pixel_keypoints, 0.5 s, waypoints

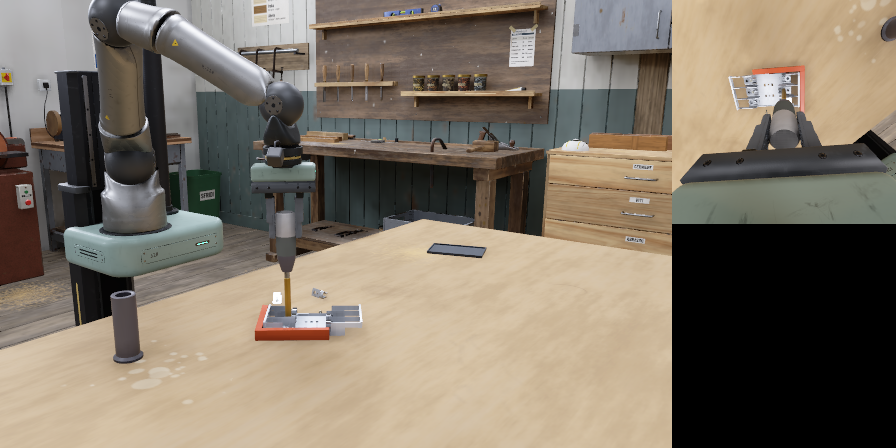R -91 12 1075, 1 97 23, -100 2 -3, 36. Base. Camera 430, 0 -98 -22

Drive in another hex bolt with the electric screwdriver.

R448411500454509500444510501 B500500500
